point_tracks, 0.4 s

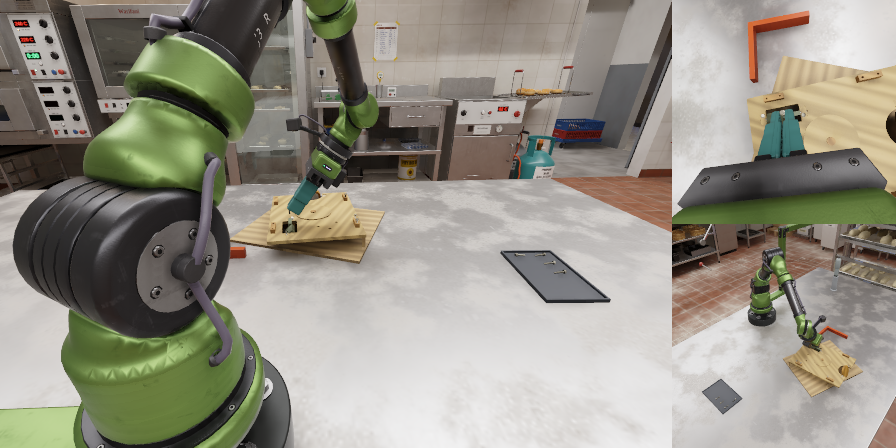R -81 -37 632, -56 78 28, -10 -40 91, 6. Camera 314, -1 -90 -43
0: (328.1, 155.3, 0.598)
1: (295.0, 207.0, 0.620)
2: (295.2, 202.5, 0.644)

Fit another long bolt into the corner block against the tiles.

0: (324.5, 158.3, 0.601)
1: (289.9, 208.7, 0.621)
2: (290.0, 204.4, 0.643)
